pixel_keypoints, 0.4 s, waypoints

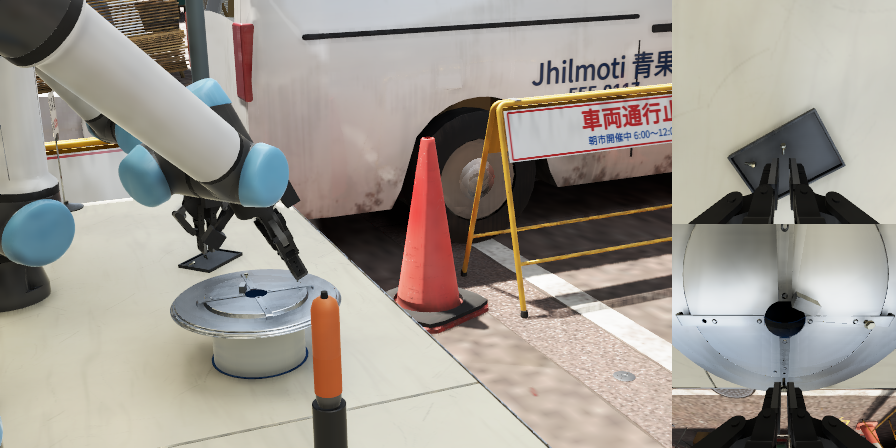R -64 57 1210, 45 81 39, -31 -26 91, 6. L -262 33 1643, 4 95 30, 85 -19 48, 10. Camera 557, -4 -95 -30

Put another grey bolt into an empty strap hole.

R418463501459564504455557499 L365438500
